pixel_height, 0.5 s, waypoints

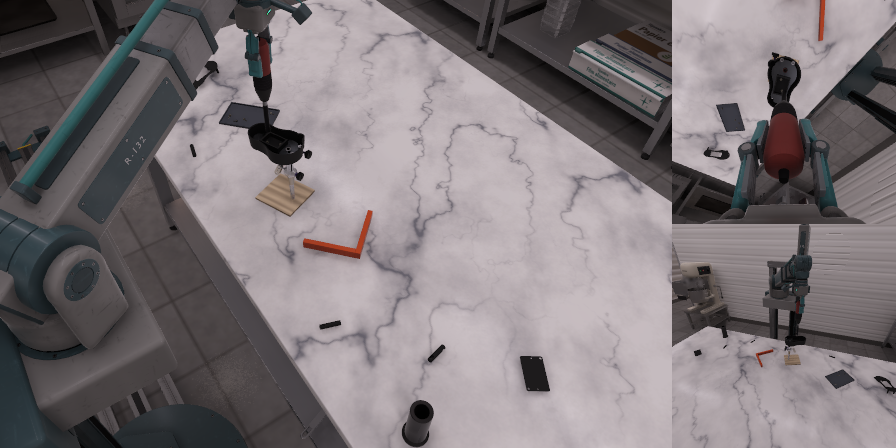R -148 600 926, -2 100 1, -30 0 -96, 37. Base. Camera 972, 0 76 65, 100 0 0

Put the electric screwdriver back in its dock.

R302119376500540499464 B500500500
